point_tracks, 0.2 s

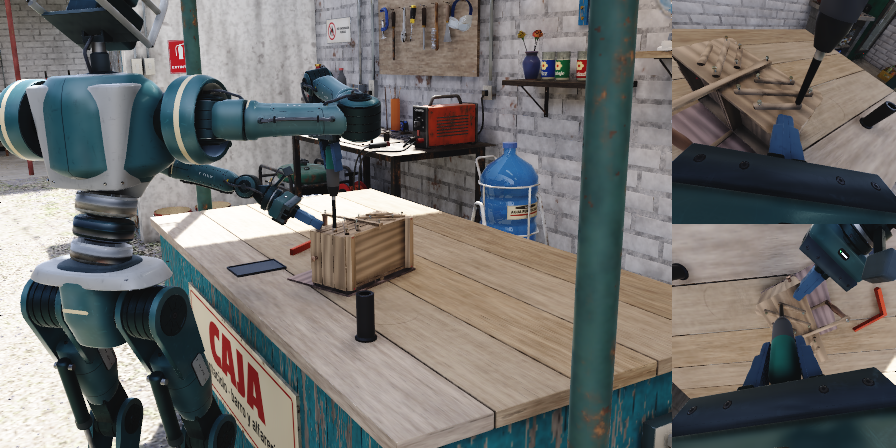R -7 -146 1735, 17 93 33, -57 -18 80, 32. L -47 0 1799, 88 47 -8, -22 25 -94, 0. Base. Camera 599, -3 -97 -24
0: (323.8, 117.0, 1.696)
1: (338.2, 165.4, 1.714)
2: (326.4, 163.1, 1.756)
10: (276.3, 201.3, 1.809)
11: (315.9, 224.1, 1.790)
12: (317.8, 222.2, 1.809)
base: (0.000, 0.000, 0.000)

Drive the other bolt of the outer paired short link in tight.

0: (323.9, 119.0, 1.699)
1: (334.8, 166.5, 1.729)
2: (330.3, 165.7, 1.745)
10: (276.7, 201.5, 1.809)
11: (316.2, 224.4, 1.791)
12: (318.0, 222.5, 1.809)
